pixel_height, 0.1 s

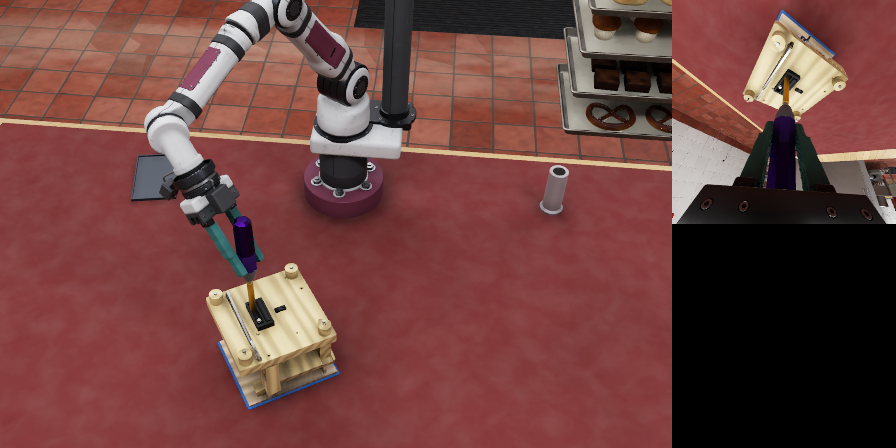R -151 977 914, 46 82 -35, 61 0 79, 29. Camera 1224, -1 70 71, 100 1 0

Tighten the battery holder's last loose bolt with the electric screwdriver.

R246257255500500500471
